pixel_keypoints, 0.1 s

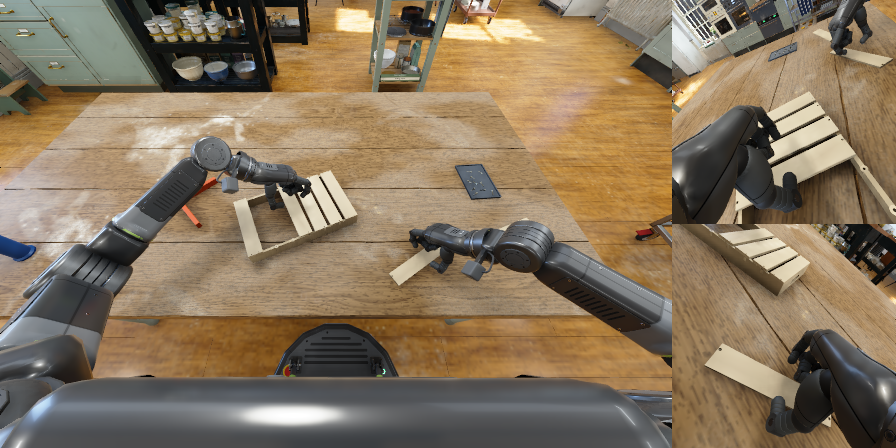R 225 85 583, -16 59 79, -56 -71 42, 30, tips 16 16 107, 16 78 107, 6 44 74, -10 41 66, -21 39 60. L -114 -57 608, 24 63 74, -89 44 -9, 29, tips 16 -16 107, 16 -77 108, 6 -43 74, -10 -41 66, -22 -39 59. Base. Head 0 53. Camera 1320, 0 -53 -85

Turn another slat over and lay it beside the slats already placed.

R610509501593560498577535504t500500500i500500500m500500500r500500500l500500500 L438413500450472501464462499t500499500i500500500m500500500r500500500l500500500
